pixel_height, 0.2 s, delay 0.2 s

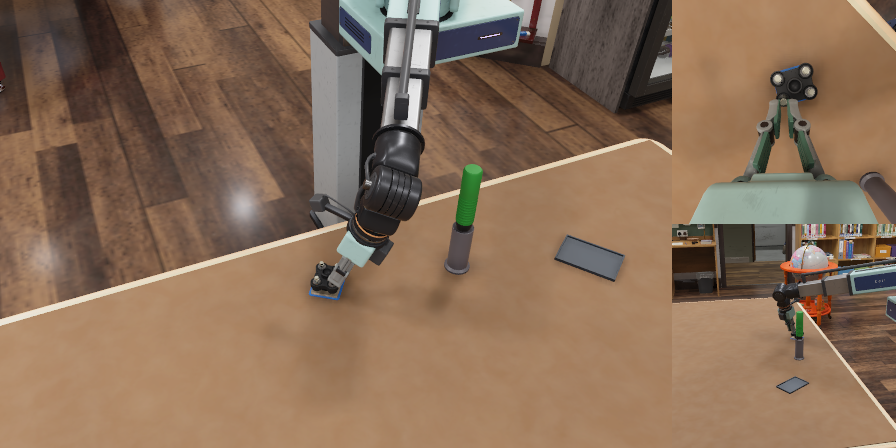R 7 818 804, -34 92 17, 44 0 90, 8. Base. Camera 879, 0 66 75, 100 0 0

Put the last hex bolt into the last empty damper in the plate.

R339277052501500500498
